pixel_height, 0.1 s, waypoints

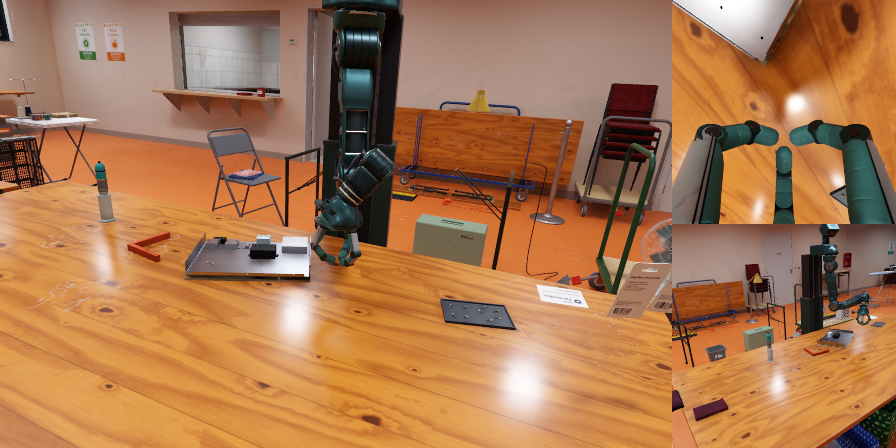R 26 417 897, -1 100 -2, 99 1 11, 15, tips 0 -16 137, 14 8 137, -14 8 137. Base. Camera 494, 2 34 94, 100 -5 0

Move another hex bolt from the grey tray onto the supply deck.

R380268078500470499501t500499501i500500500m500500500
